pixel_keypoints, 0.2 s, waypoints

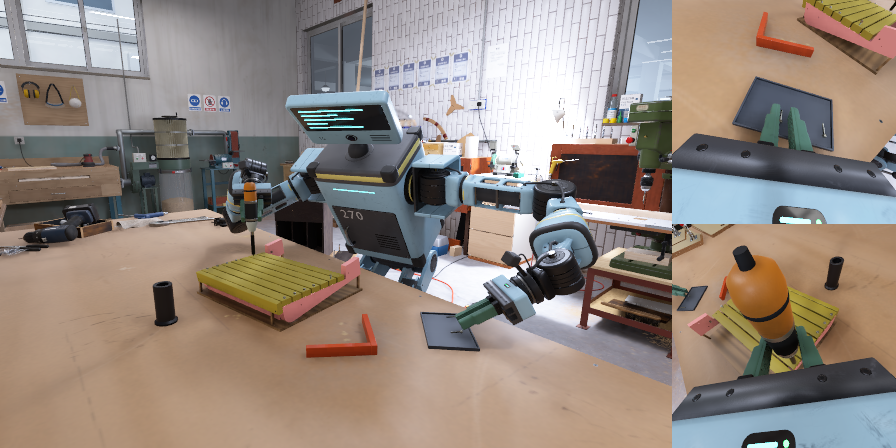R -240 -21 1081, 12 72 -68, -99 3 -13, 35. L 261 196 777, -86 49 13, 2 -22 98, 13. Base. Camera 1153, 0 -98 -22

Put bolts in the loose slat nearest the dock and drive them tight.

R416447500419489498411489502 L680600500 B499500500
